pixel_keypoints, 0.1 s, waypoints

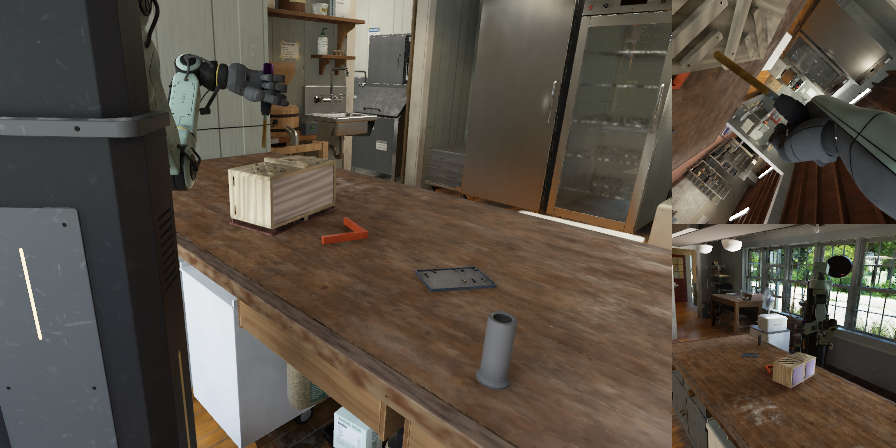R -129 -342 1166, 84 21 -50, 53 -7 85, 0, tips 44 76 123, 27 49 78, 7 48 78, -14 45 71. Base. Camera 425, 2 -95 -32

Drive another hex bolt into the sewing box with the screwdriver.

R434295496469296498472300499t499503498i502507492m500507493r500508495 B500500500
